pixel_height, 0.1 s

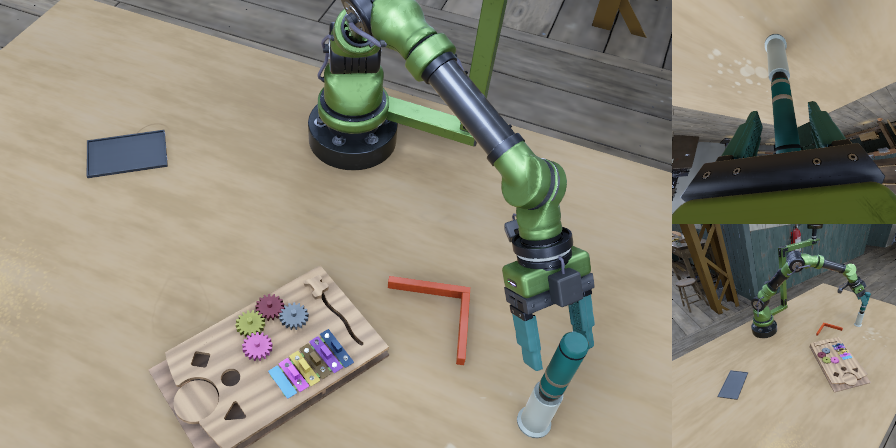R 278 805 454, 23 83 -51, 92 0 40, 66. Camera 993, 0 78 63, 100 0 0

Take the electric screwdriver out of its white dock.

R559360169500500500500
